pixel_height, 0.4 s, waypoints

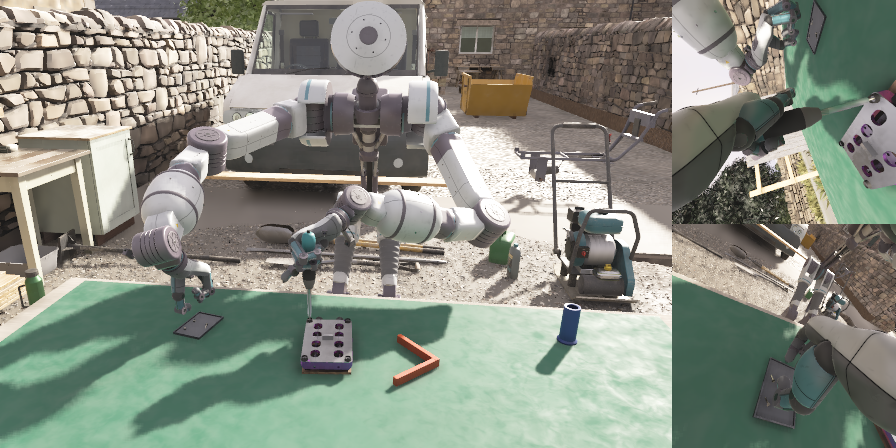R -365 642 1193, 2 100 3, 45 -3 89, 16, tips 24 33 133, 26 84 135, 9 54 93. L -57 499 1085, 7 40 -91, 100 2 9, 0, tips 84 -119 98, 31 -40 91, 7 -40 74. Base. Camera 689, 0 33 95, 100 0 0

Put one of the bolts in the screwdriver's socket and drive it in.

R194306047500501500499t500500500i499500500m500500500 L310272193501501500500t499501500i501499493m500496498 B500500500
